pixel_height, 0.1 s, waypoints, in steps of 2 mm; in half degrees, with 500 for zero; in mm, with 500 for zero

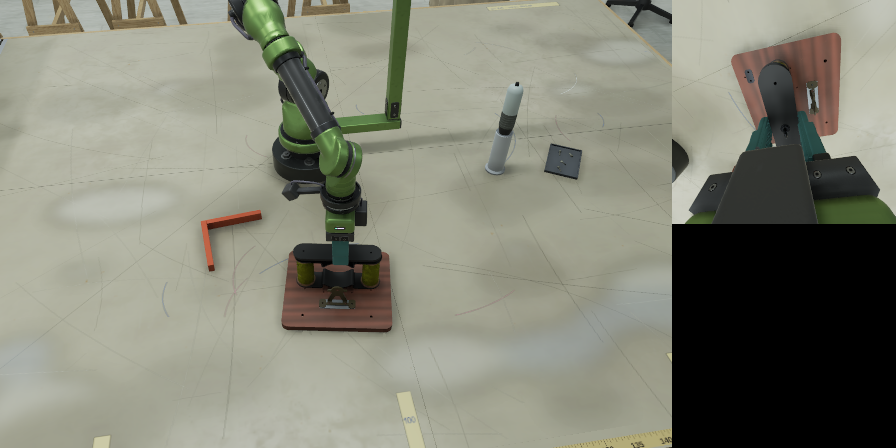R 8 785 695, 1 100 1, -4 1 -100, 39. Camera 1652, 0 72 70, 100 0 0

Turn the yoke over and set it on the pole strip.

R341249432500501500490
